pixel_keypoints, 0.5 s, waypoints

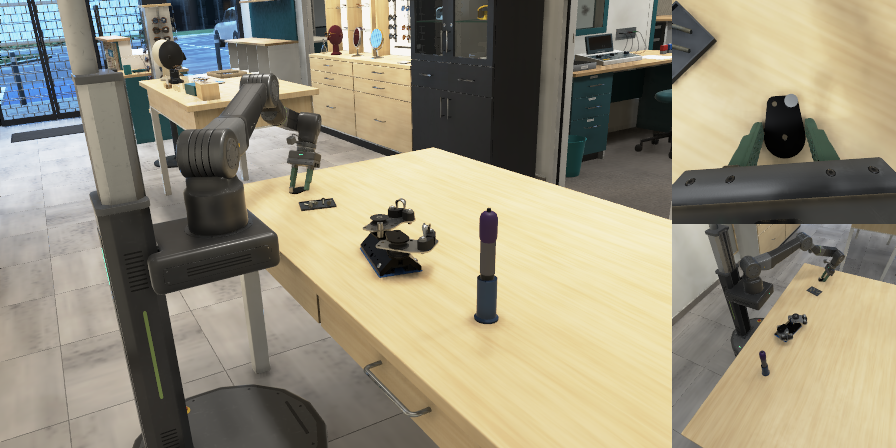R -128 -133 2102, -17 99 -3, -86 -13 50, 50. Base. Camera 619, -7 -93 -35

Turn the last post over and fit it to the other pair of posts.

R468386496469438499456436497 B500500500
